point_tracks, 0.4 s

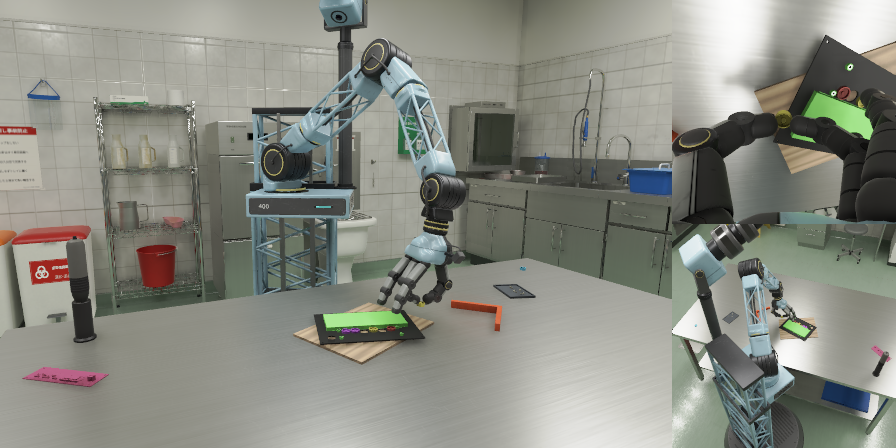R 211 194 1111, -17 98 11, -87 -10 -49, 12, tips 0 -19 158, 30 94 176, 0 17 160, -30 95 176. Base. Camera 444, 0 -98 -17
0: (429.2, 254.1, 1.097)
1: (424.9, 301.1, 1.119)
2: (414.7, 300.9, 1.103)
3: (0.000, -0.019, 0.158)
4: (0.030, 0.094, 0.176)
5: (0.000, 0.017, 0.160)
6: (-0.030, 0.095, 0.176)
base: (0.000, 0.000, 0.000)

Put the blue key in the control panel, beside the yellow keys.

0: (397.2, 261.1, 1.054)
1: (390.0, 309.7, 1.073)
2: (382.3, 308.8, 1.067)
3: (0.000, -0.015, 0.157)
5: (0.000, 0.011, 0.158)
6: (-0.030, 0.094, 0.176)
